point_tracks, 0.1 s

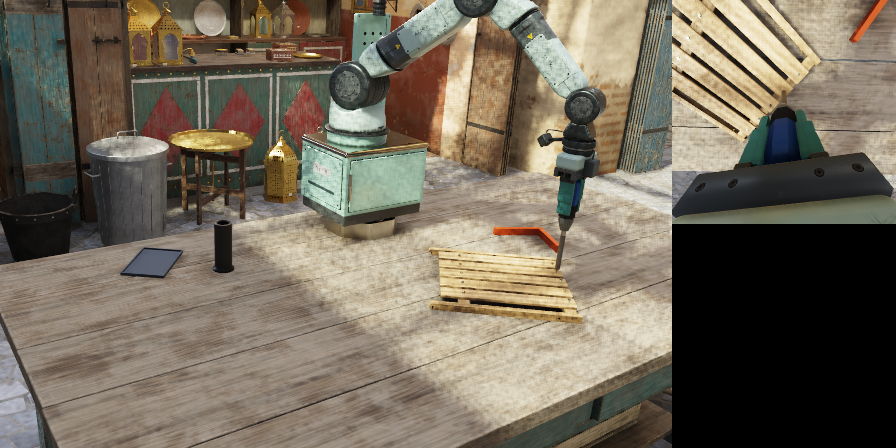R 508 -37 1519, -4 94 34, 69 -22 69, 32. Camera 645, 4 -94 -35
0: (576.4, 152.6, 1.478)
1: (561.8, 208.4, 1.501)
2: (572.9, 203.5, 1.537)

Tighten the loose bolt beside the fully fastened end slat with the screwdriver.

0: (575.3, 155.2, 1.481)
1: (561.8, 210.4, 1.507)
2: (570.8, 206.4, 1.537)
